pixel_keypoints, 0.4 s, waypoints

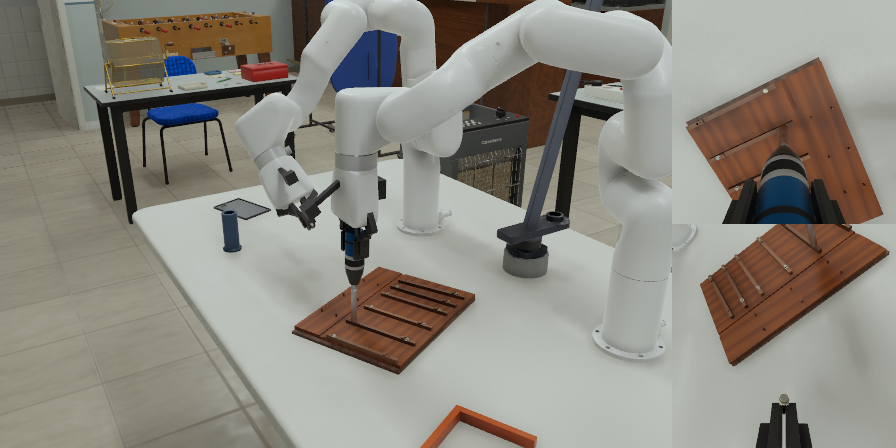R -67 -11 1484, 52 85 -13, -85 49 -21, 2. L 35 34 1202, 0 92 39, -48 -34 81, 37. Camera 688, -3 -92 -39

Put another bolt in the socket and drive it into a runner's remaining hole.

R461463467493526465489529461 L519436501511520497525534504
